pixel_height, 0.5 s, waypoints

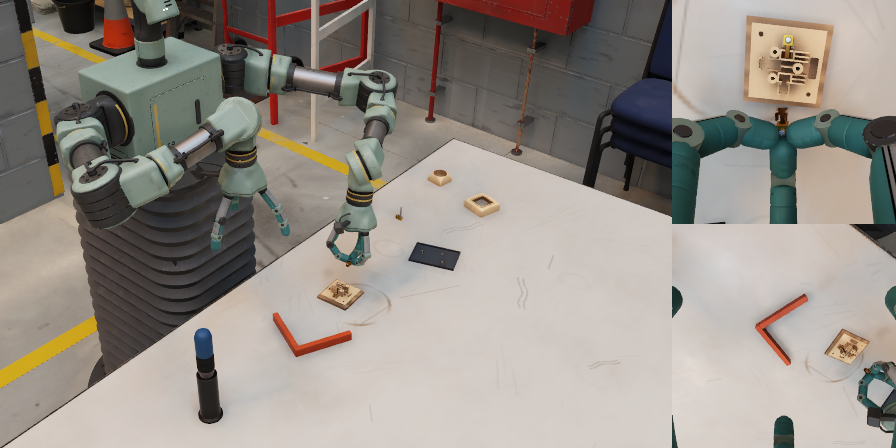R -167 924 1356, 0 100 0, 62 0 78, 142, tips 0 -82 147, 71 41 147, -71 41 147. L 52 1133 1520, -10 98 -19, -99 -10 -1, 2, tips 0 11 133, 9 -7 134, -3 -3 130. Base. Camera 1204, 1 56 83, 100 -2 0

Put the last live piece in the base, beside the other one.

R244225281 L346279032497521496498t500492494i494511493m503503496 B500500500
